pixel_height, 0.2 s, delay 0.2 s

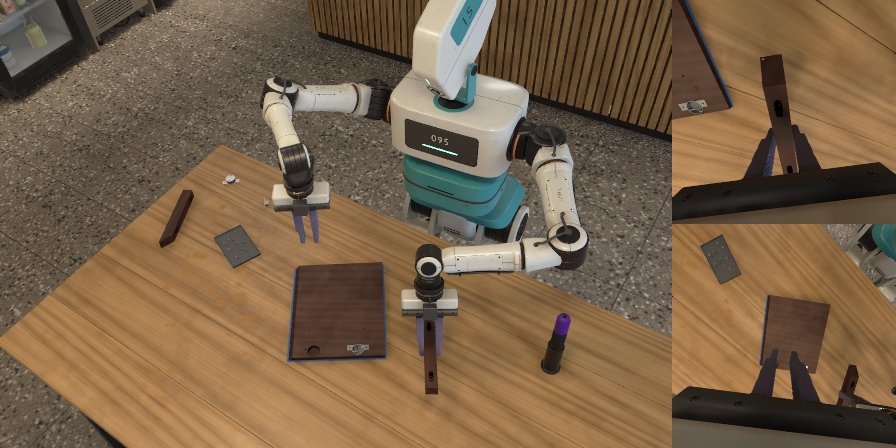R -186 1177 1041, 0 100 0, 100 0 -3, 22. L 91 1386 831, -2 95 -32, 100 0 -6, 29. Base. Camera 1479, -8 74 67, 99 10 0

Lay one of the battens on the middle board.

R309236302500500500500 L401324094501499500471 B500500500
